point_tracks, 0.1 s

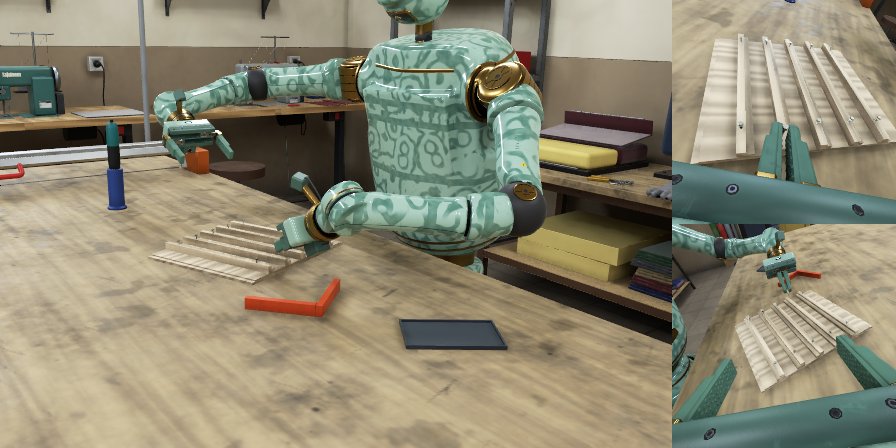R -299 -158 1587, 53 59 -61, -81 14 -57, 110. L -99 39 1311, -57 31 76, 76 -16 63, 6. Base. Camera 439, 2 -96 -26
0: (183.7, 127.4, 1.661)
1: (229.9, 151.8, 1.624)
2: (177.6, 156.5, 1.551)
10: (317.9, 224.2, 1.220)
11: (288.2, 242.6, 1.319)
12: (277.1, 245.0, 1.303)
base: (0.000, 0.000, 0.000)

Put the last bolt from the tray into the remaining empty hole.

0: (183.8, 127.4, 1.661)
1: (229.9, 151.7, 1.624)
2: (177.7, 156.4, 1.551)
10: (313.9, 224.1, 1.230)
11: (283.6, 242.6, 1.328)
12: (275.1, 244.5, 1.315)
